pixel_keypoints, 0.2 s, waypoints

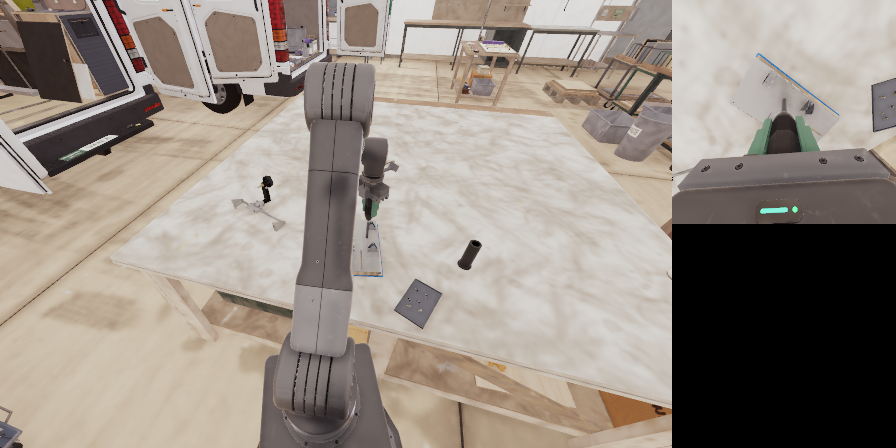R 118 -47 891, 2 73 68, 62 53 -58, 32. Base. Camera 736, 0 -73 -68

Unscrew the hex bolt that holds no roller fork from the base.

R535435500532476491534481509 B500500500
